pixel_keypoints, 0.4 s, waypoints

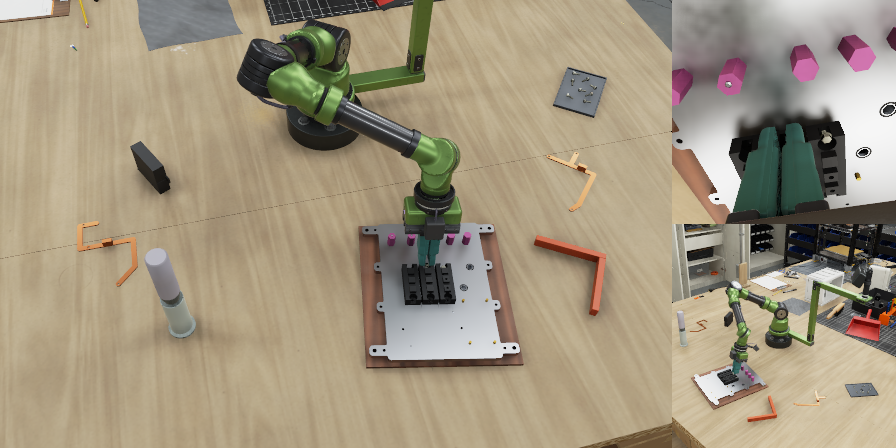R 167 59 1192, 0 77 64, 100 -1 2, 7. Camera 1033, 0 -61 -79

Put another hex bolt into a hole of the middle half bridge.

R595471501578547501600547501
